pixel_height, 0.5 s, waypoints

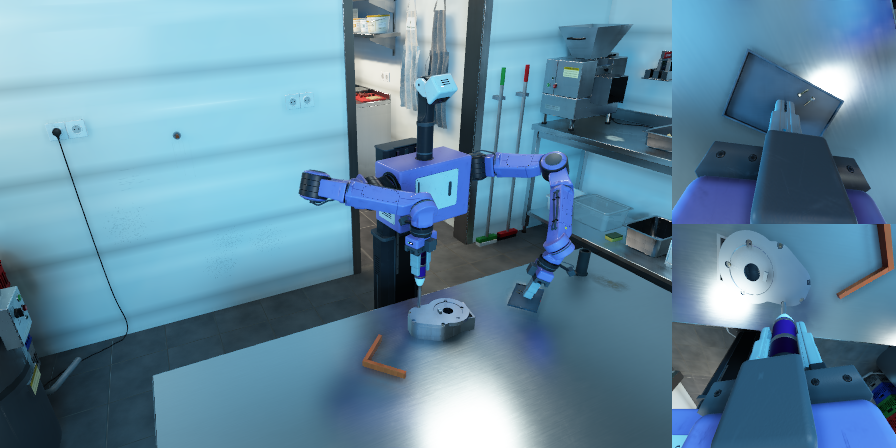R 226 751 1228, 0 100 0, -76 0 -65, 35. L 628 944 1341, -33 94 8, 25 1 97, 2. Base. Camera 964, -2 43 90, 100 5 0

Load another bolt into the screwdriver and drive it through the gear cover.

R420267212500500500490 L527293018500500500498 B500500500
